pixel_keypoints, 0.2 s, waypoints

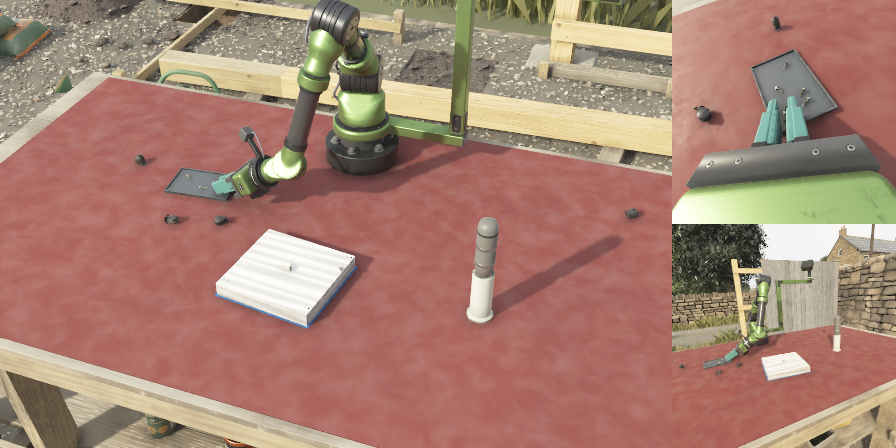R -248 -86 1951, -71 15 68, 54 -51 67, 13. Camera 1116, -2 -80 -60

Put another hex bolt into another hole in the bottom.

R420426502379447502389437502
